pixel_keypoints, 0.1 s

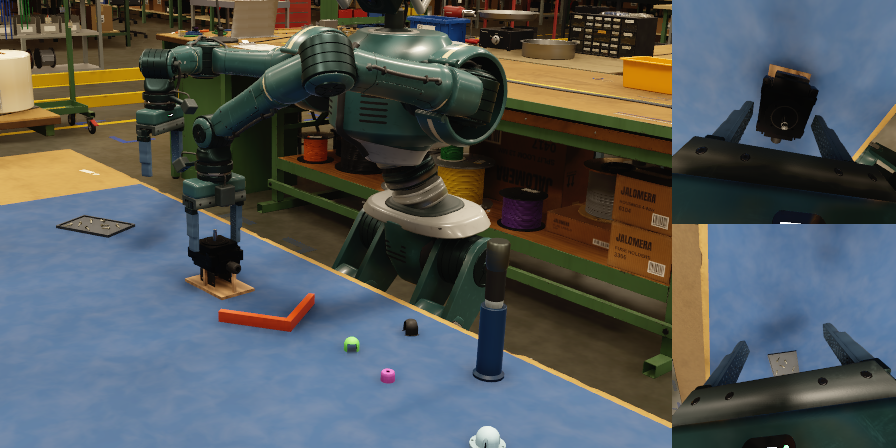R -363 -124 1852, -2 95 30, -37 27 -89, 104. L -228 30 1667, -3 95 30, 75 -18 64, 82. Base. Camera 1377, 2 -95 -30

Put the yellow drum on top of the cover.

R324325500 L381409488405496489359510488 B500500500
